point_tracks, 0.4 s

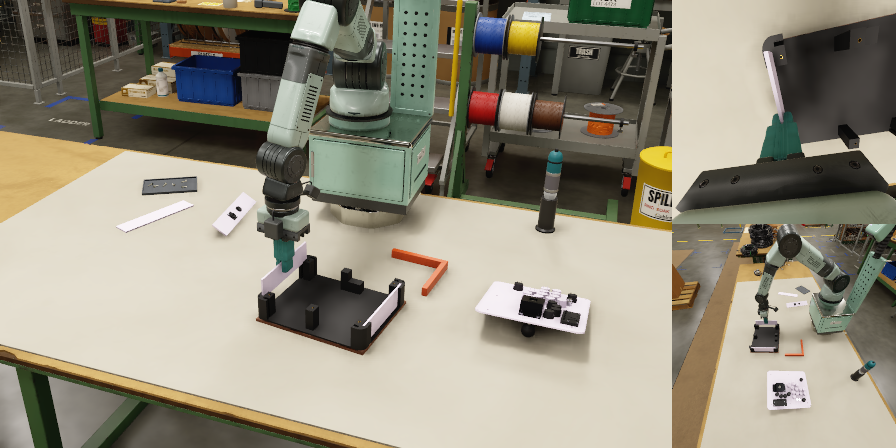R -104 81 1499, 0 89 45, 88 22 -42, 2. Camera 829, 0 -89 -45
0: (281.9, 209.8, 1.445)
1: (278.9, 261.7, 1.504)
2: (288.3, 264.3, 1.494)

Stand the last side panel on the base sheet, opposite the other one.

0: (283.1, 210.6, 1.447)
1: (279.9, 262.9, 1.504)
2: (288.3, 265.3, 1.496)
